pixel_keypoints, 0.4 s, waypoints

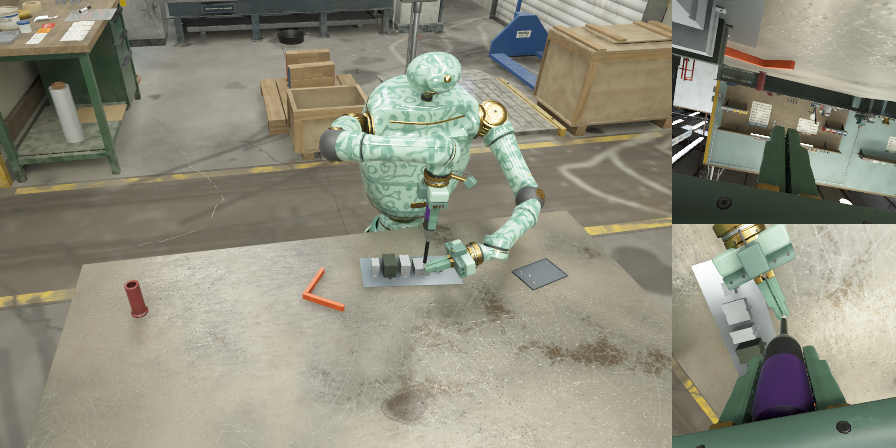R 255 -10 1375, -1 81 59, 2 59 -81, 37. L 268 127 1478, -96 29 -5, 22 58 -78, 2. Base. Camera 1090, 1 -80 -59

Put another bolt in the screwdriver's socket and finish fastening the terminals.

R600440503592490498595503508 L629546500591566502590562498 B500500500
